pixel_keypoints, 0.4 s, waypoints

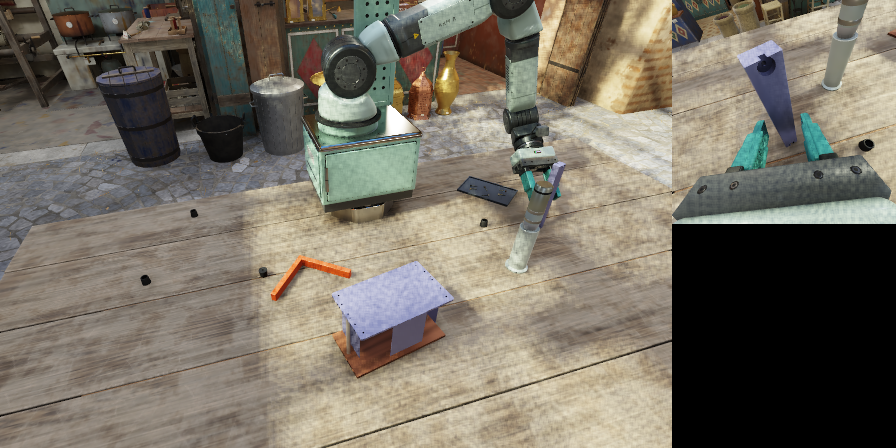R 517 -72 947, 12 94 -31, -99 9 -8, 46. Camera 618, -3 -80 -60

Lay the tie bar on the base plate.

R677397489711451510694462489
